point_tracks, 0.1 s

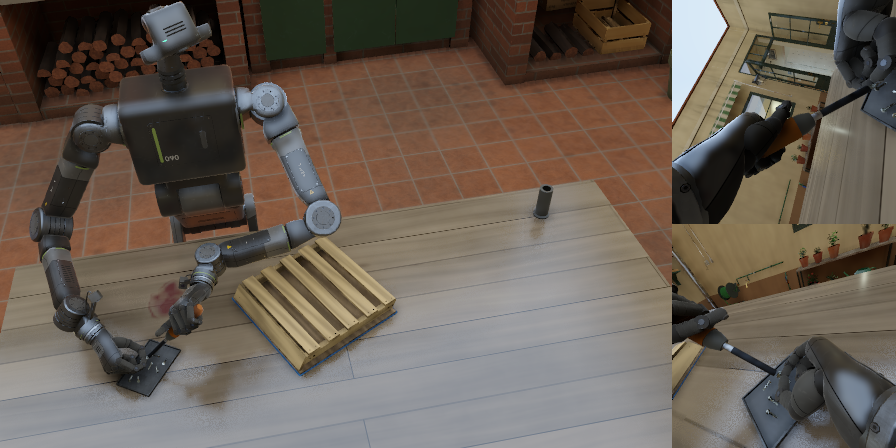R -471 341 1698, 83 30 47, 17 67 -72, 0, tips 18 40 106, 19 53 108, 7 45 63, -10 43 56, -22 42 51. L -343 280 1609, 27 94 -23, 63 1 78, 0, tips 64 -97 78, 21 -35 81, 6 -30 67, -11 -30 63, -28 -42 72. Base. Camera 1415, -4 -73 -68
0: (99.0, 349.1, 1.642)
1: (146.8, 356.1, 1.705)
2: (146.5, 362.6, 1.691)
3: (0.018, 0.040, 0.106)
4: (0.019, 0.053, 0.108)
5: (0.007, 0.045, 0.063)
6: (-0.010, 0.043, 0.056)
7: (-0.022, 0.042, 0.051)
10: (179.5, 292.5, 1.637)
11: (193.7, 340.6, 1.617)
12: (187.1, 341.7, 1.602)
13: (0.064, -0.097, 0.078)
14: (0.021, -0.035, 0.081)
15: (0.006, -0.030, 0.067)
16: (-0.011, -0.030, 0.063)
17: (-0.028, -0.042, 0.072)
base: (0.000, 0.000, 0.000)

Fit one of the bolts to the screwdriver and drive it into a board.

0: (98.9, 348.9, 1.642)
1: (146.7, 355.9, 1.705)
2: (146.5, 362.4, 1.691)
3: (0.018, 0.045, 0.103)
4: (0.020, 0.047, 0.104)
7: (-0.021, 0.042, 0.052)
10: (179.2, 292.6, 1.637)
11: (193.3, 340.7, 1.618)
12: (186.7, 341.8, 1.603)
13: (0.064, -0.095, 0.080)
14: (0.021, -0.035, 0.076)
15: (0.005, -0.032, 0.063)
16: (-0.011, -0.031, 0.060)
17: (-0.028, -0.042, 0.070)
